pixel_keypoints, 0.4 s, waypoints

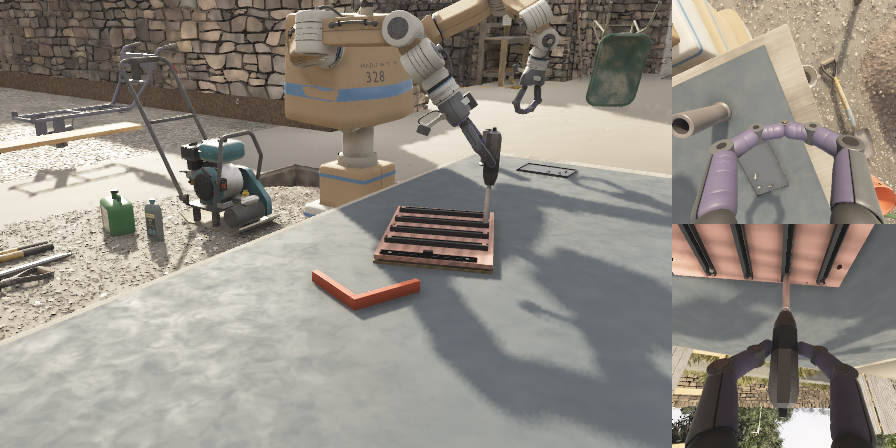R 308 -131 1217, 59 80 13, 21 -31 92, 22, tips 0 -19 146, 0 20 145. L 585 -342 1897, -12 87 48, 84 -17 52, 0, tips 0 8 129, 0 -6 130. Base. Camera 1196, 0 -95 -33

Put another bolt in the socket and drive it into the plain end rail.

R617332502651407508650403496t500532482i500455472 L695279500688335501682336499t500497499i500506497 B500500500
